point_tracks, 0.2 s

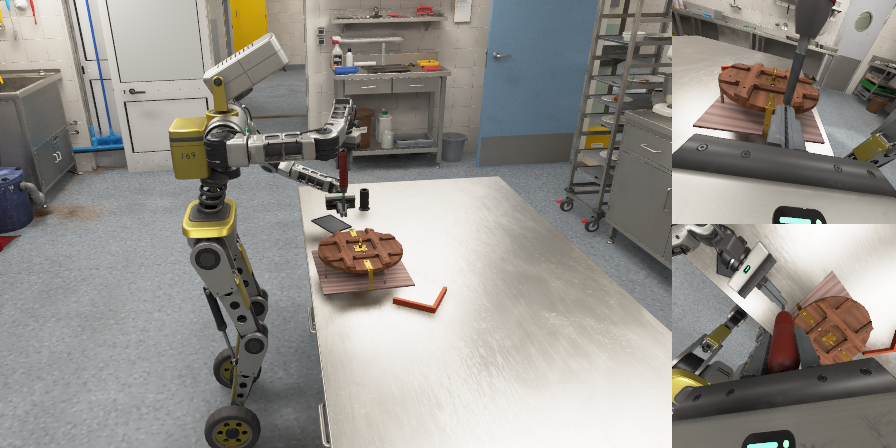R 26 -202 1926, 1 91 42, 92 16 -37, 31. L 28 -38 2013, 12 51 -85, -99 6 -10, 2. Base. Camera 926, -1 -91 -42
0: (342.2, 131.9, 1.876)
1: (335.8, 164.5, 1.936)
2: (349.2, 166.2, 1.917)
10: (338.5, 197.3, 2.115)
11: (339.6, 212.7, 2.012)
12: (345.5, 212.4, 2.014)
base: (0.000, 0.000, 0.000)

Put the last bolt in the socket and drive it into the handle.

0: (342.5, 133.3, 1.878)
1: (340.2, 166.3, 1.932)
2: (345.4, 167.0, 1.925)
10: (338.5, 197.1, 2.115)
11: (339.8, 212.5, 2.011)
12: (345.3, 212.1, 2.013)
